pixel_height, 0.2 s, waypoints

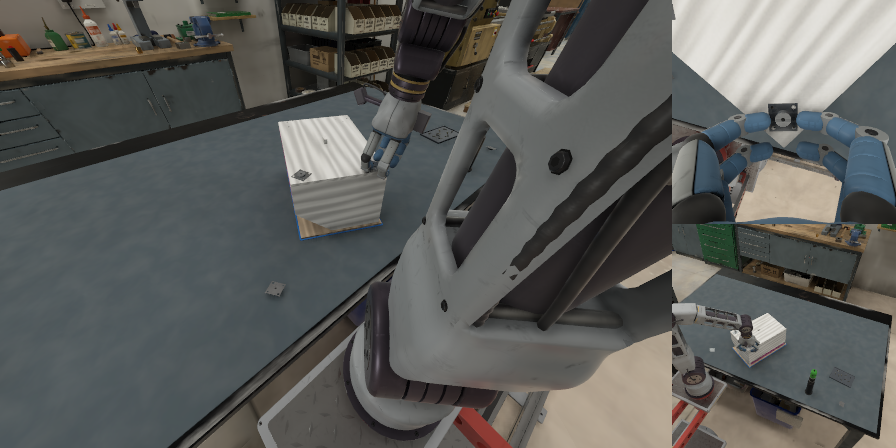R 94 272 431, -14 99 7, 51 1 86, 25, tips 18 -20 131, 18 20 131, -18 21 131, -18 -20 131. Base. Camera 430, 0 72 70, 100 0 0

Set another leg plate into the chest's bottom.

R379167159500500499501i500500500m500499500r500500500 B500499500
